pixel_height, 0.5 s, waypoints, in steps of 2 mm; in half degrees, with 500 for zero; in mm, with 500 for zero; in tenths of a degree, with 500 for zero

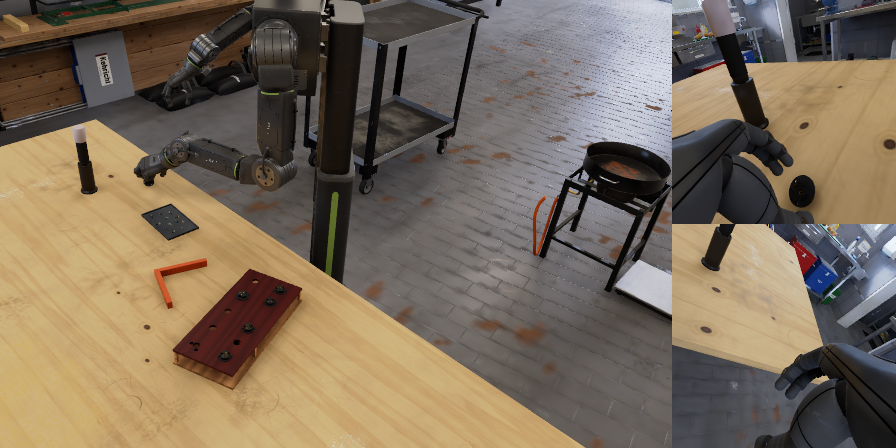R -455 886 1924, 0 100 0, -96 0 -29, 42, tips 12 12 104, 20 67 105, 5 67 105, -8 34 55, -18 33 50. L -478 985 1617, -16 87 46, 98 8 20, 42, tips 13 -12 104, 20 -66 105, 5 -67 105, -8 -34 55, -18 -33 50. Base. Camera 1787, 4 57 82, 100 -8 0

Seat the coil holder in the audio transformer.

R178101451500500500499t500500500i500500500m500500500r500500500l500500500 L148176393500499500499t500500500i500500500m500500500r500500500l500500500 B500500500
